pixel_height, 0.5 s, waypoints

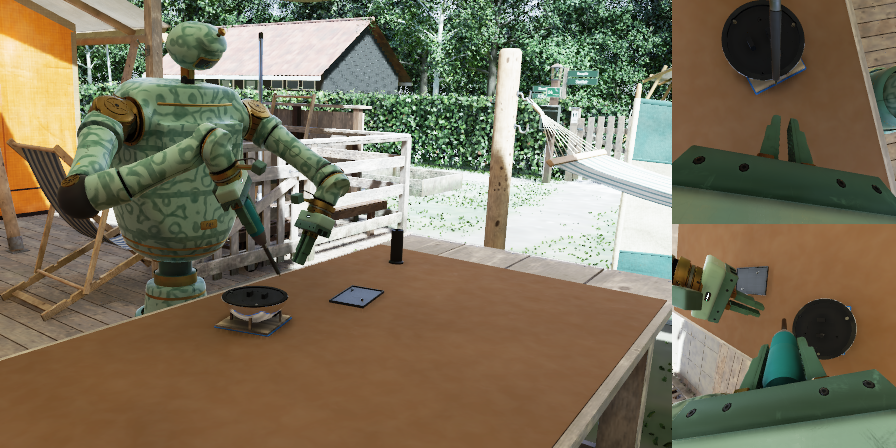R -182 290 1397, 39 87 31, -6 36 -93, 37. L -79 400 1500, -36 89 -27, -49 7 87, 12. Base. Camera 522, 1 20 98, 100 -3 0

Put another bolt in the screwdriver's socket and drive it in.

R275216244467500541490 L320262112488566471500 B500500500
